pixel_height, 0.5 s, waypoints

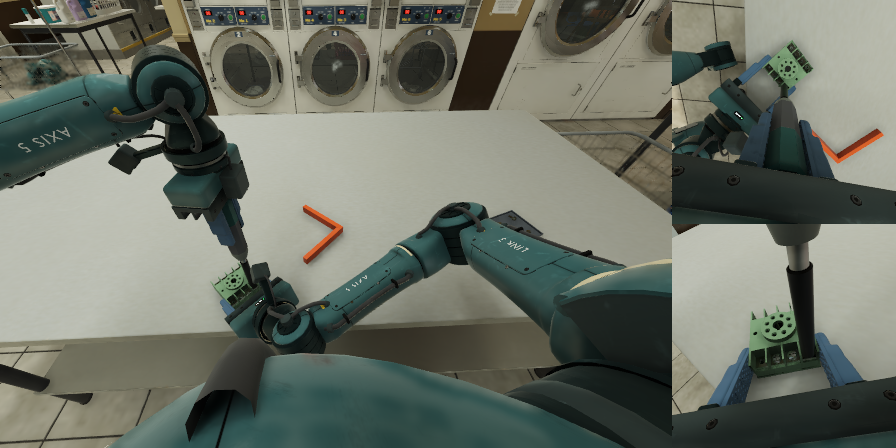R -187 463 257, -65 46 60, 68 0 73, 65. L -166 295 274, 0 100 -1, 10 1 99, 28. Base. Head -17 46. Camera 482, 0 72 70, 100 0 0

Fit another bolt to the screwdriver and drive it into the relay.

R243293015500500499490 L228223200500500500472 B500500500
